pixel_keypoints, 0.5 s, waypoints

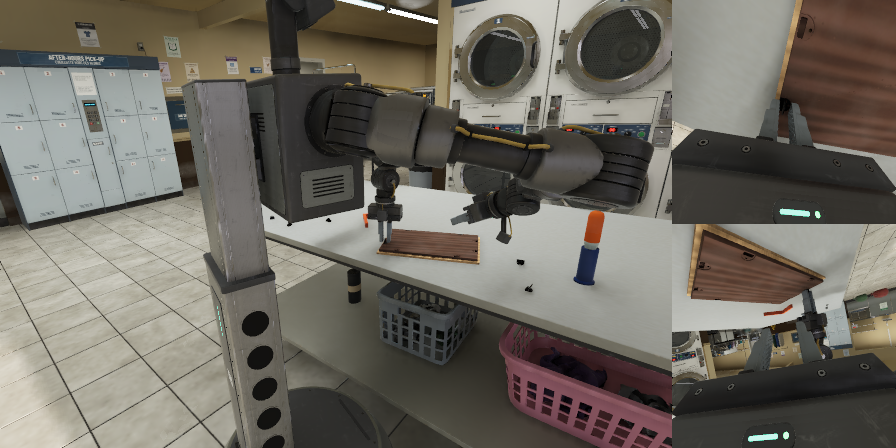R 358 -13 1023, -40 25 88, -87 20 -45, 34. L 171 50 1242, 5 94 33, 93 8 -35, 14. Base. Camera 492, -5 -94 -32

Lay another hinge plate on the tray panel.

R655474500 L548453488 B500500500
